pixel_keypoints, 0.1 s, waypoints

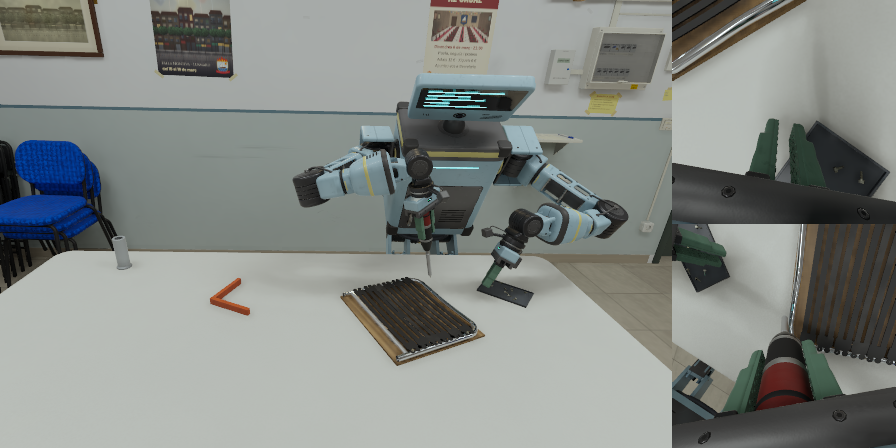R 263 22 1128, 20 88 42, -71 43 -56, 37. L 459 176 1175, -45 86 23, 24 -13 96, 13. Base. Camera 654, 2 -92 -38

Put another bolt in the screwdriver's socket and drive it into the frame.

R580449537584503528572507539 L677530504665581511662584518 B500500500
